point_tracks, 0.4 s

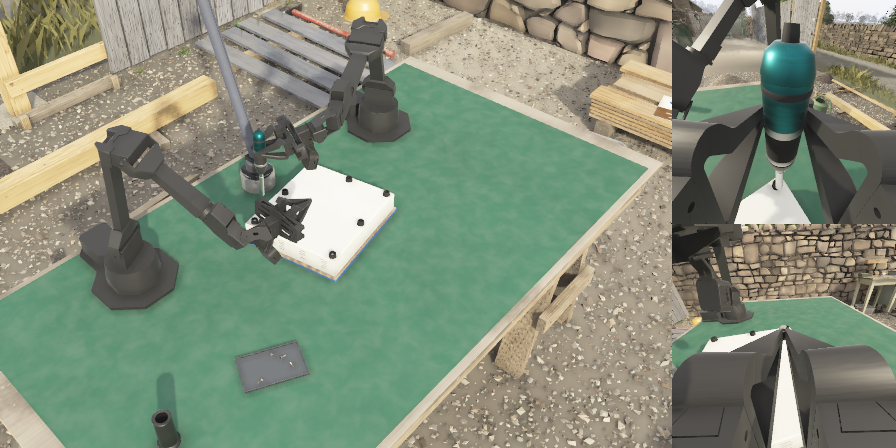R -69 -49 1647, 71 -41 57, 70 47 -54, 2. L -190 -178 1666, -90 40 -15, -39 -62 69, 31. Camera 1271, -1 -74 -67
0: (268.2, 223.0, 1.579)
1: (303.4, 200.4, 1.653)
2: (309.6, 204.5, 1.641)
10: (301.7, 131.1, 1.684)
11: (253.6, 144.2, 1.684)
12: (260.0, 155.5, 1.649)

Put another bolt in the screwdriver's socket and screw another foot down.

0: (278.9, 201.0, 1.618)
1: (312.8, 179.2, 1.691)
2: (318.4, 182.4, 1.679)
10: (325.9, 105.9, 1.680)
11: (278.6, 121.7, 1.674)
12: (286.1, 131.5, 1.642)
